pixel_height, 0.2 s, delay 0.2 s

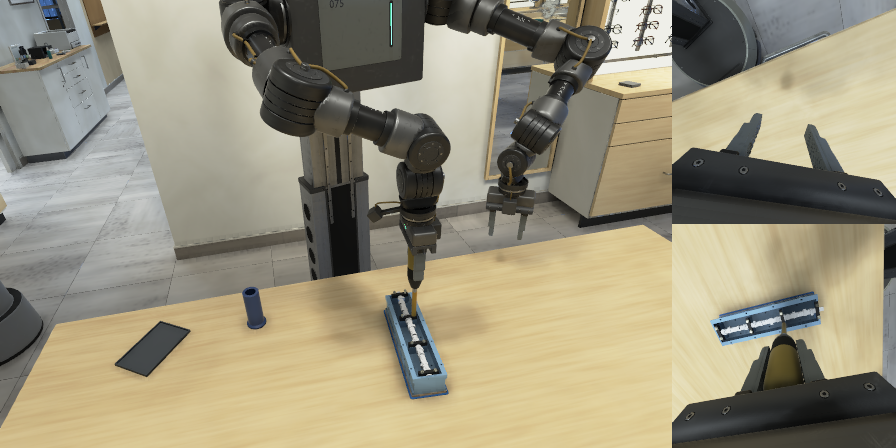R 132 556 742, -1 100 0, -11 0 99, 34. L 408 628 977, 0 100 0, 92 0 -39, 60. Base. Camera 744, -3 51 86, 100 7 0

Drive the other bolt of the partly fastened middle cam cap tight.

R414269185500500500490 L505231116 B500500500
